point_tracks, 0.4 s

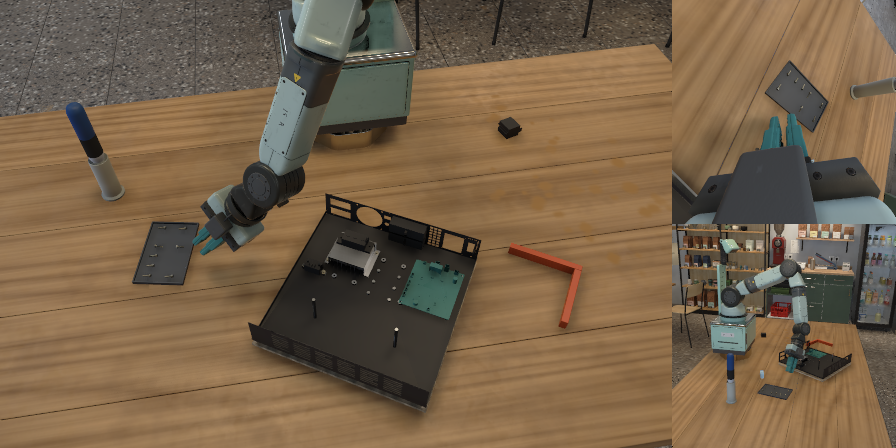R -232 34 1036, -62 45 64, -59 -80 0, 11. Camera 892, -2 -64 -76
0: (239.1, 210.3, 0.959)
1: (209.8, 248.9, 1.036)
2: (199.5, 234.8, 1.036)

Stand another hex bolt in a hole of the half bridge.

0: (206.9, 216.6, 0.976)
1: (169.3, 251.6, 1.040)
2: (168.0, 235.7, 1.052)
